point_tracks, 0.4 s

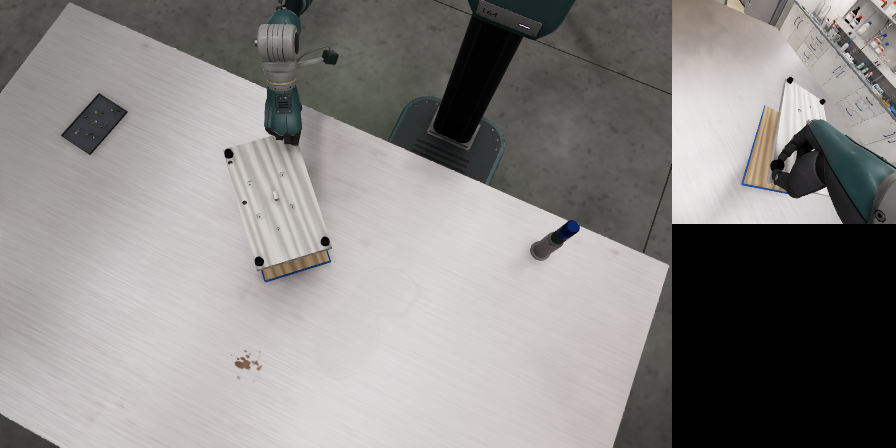R -94 -196 1253, -1 30 95, 5 95 -30, 5, tips 15 31 124, 16 58 125, 7 45 63, -10 43 56, -22 42 51. Base. Camera 1310, 1 -31 -95
0: (289.2, 108.4, 1.139)
1: (292.7, 129.7, 1.257)
2: (293.0, 140.1, 1.249)
3: (0.015, 0.031, 0.124)
4: (0.016, 0.058, 0.125)
5: (0.007, 0.045, 0.063)
6: (-0.010, 0.043, 0.056)
7: (-0.022, 0.042, 0.051)
base: (0.000, 0.000, 0.000)

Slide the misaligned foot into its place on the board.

0: (285.6, 105.4, 1.140)
1: (289.4, 128.1, 1.258)
2: (289.6, 136.2, 1.252)
3: (0.016, 0.039, 0.122)
4: (0.017, 0.051, 0.123)
6: (-0.010, 0.044, 0.055)
7: (-0.021, 0.042, 0.051)
